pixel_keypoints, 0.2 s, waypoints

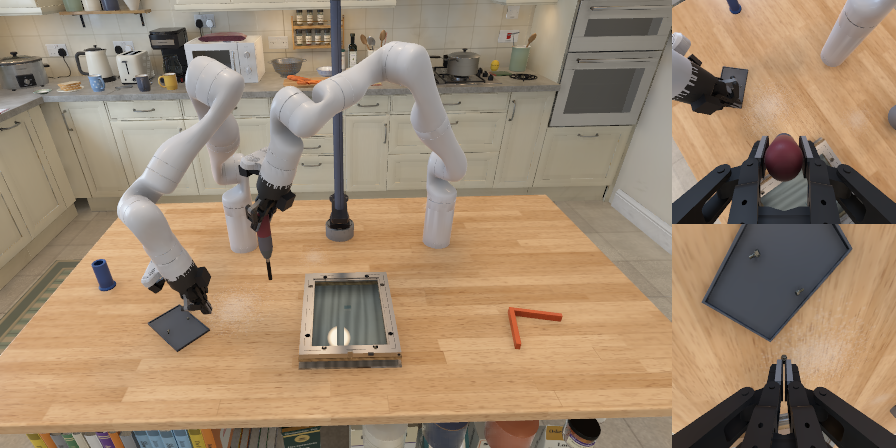R -335 208 1056, 24 74 62, 1 -65 76, 2. L -178 -12 1005, -34 66 67, 55 -44 71, 34. Camera 798, -2 -86 -52

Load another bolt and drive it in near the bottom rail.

R348574499373621505373615500 L436445504427494492421500516
